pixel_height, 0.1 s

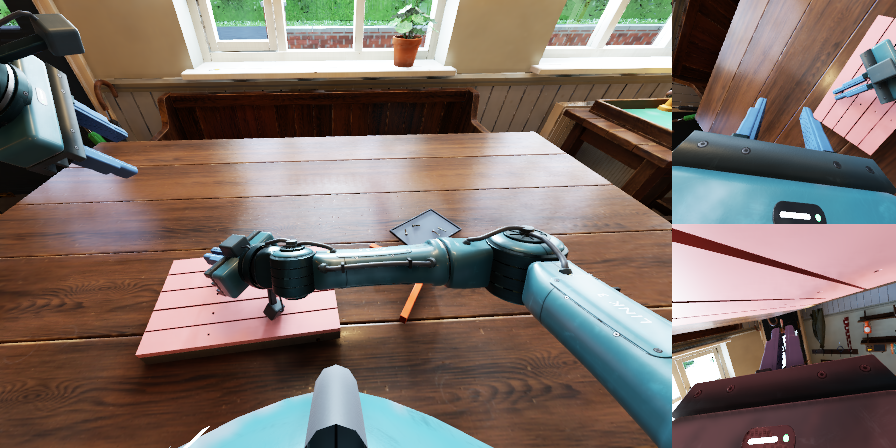R -225 375 327, -80 38 46, -50 -1 -86, 6. L -298 171 339, 11 77 63, 38 56 -74, 48. Base. Head 0 42. Camera 448, 0 67 74, 100 0 0

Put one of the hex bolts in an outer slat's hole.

R220252070500500500494 B500500500 E500501
